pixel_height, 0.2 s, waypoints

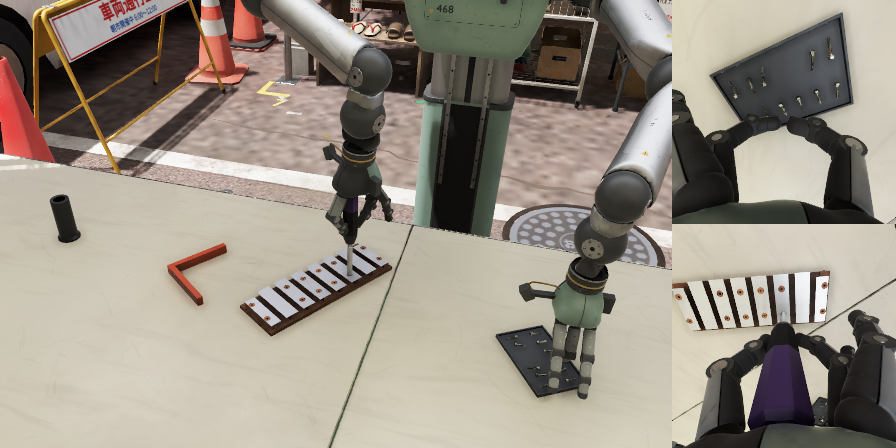R 34 666 998, -6 99 9, 76 -2 65, 21, tips 0 -21 144, 23 77 145, 0 18 145, -23 78 145. L 389 779 779, -7 100 -1, 19 2 98, 5, tips 0 12 129, 23 -103 129, 0 -11 131, -23 -103 129. Base. Camera 808, 0 56 83, 100 -1 0

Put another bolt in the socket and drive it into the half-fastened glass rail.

R350224138500500500486t500523489i500500500m500465481r500500500 L557356014500500500501t500500500m500500500r500500500
